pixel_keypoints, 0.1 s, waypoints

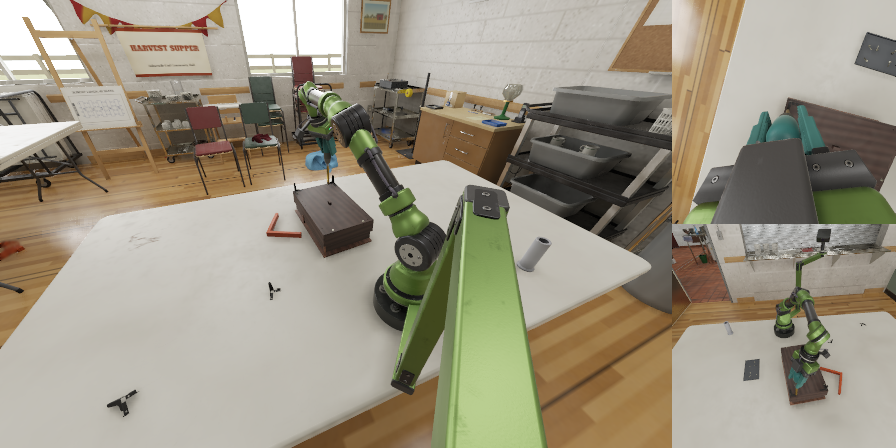R -30 -294 908, 25 56 79, 77 38 -51, 39. Camera 561, 0 -80 -60

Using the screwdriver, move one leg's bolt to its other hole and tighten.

R482349504487388499496392506
